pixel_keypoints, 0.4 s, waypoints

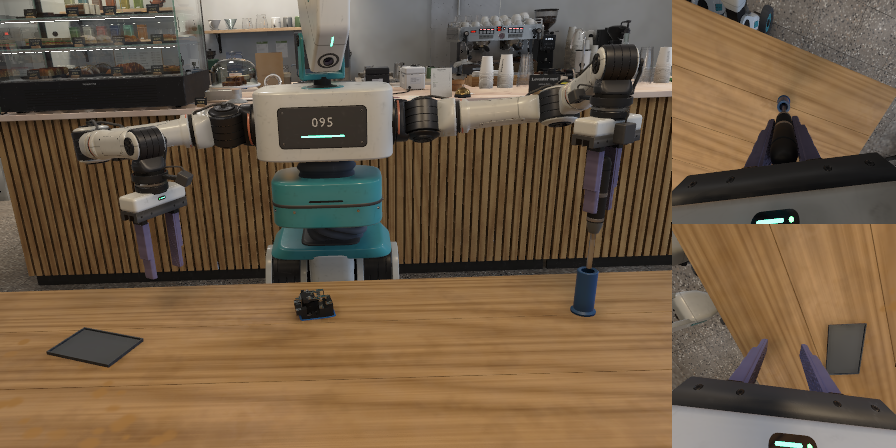R -358 88 1147, 4 94 33, -52 30 -80, 60. L 497 -37 1044, 3 94 33, 88 -18 44, 30. Base. Camera 552, -4 -94 -33

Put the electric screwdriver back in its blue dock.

R320480500 L763423518762510515749516520 B500500500
